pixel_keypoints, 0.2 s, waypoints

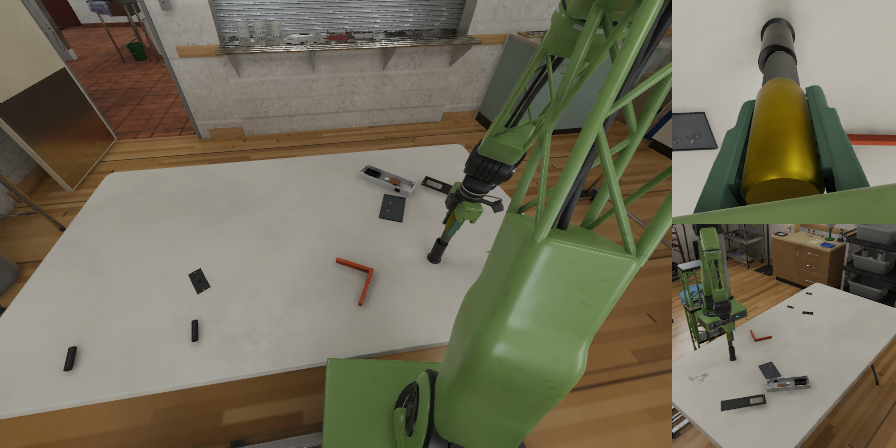R 341 16 773, -9 67 74, -6 74 -67, 34. Base. Head 2 48. Camera 746, 0 -67 -74

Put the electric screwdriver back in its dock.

R628463499608497495612514503 B500500500
